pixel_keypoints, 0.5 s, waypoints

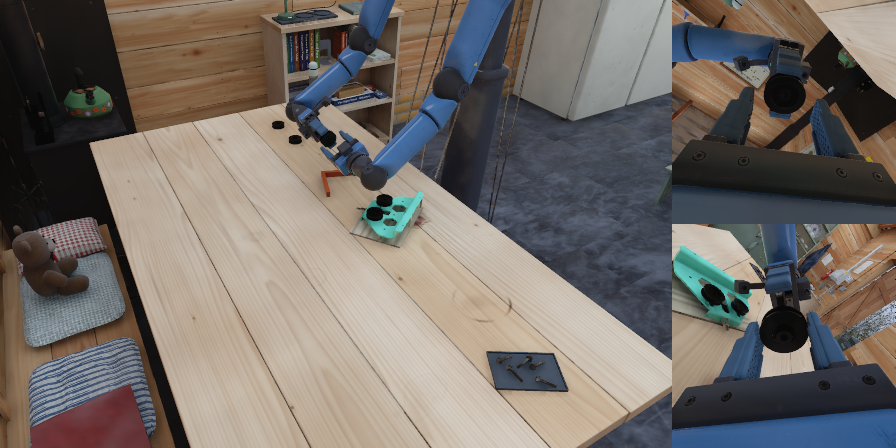R -27 -266 1553, 48 53 -70, -43 -56 -71, 49. L -6 -243 1521, -48 -52 70, -76 65 -4, 64. Base. Camera 891, 1 -80 -60

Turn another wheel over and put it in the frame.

R473348500494379498486359502 L511396517 B500500500
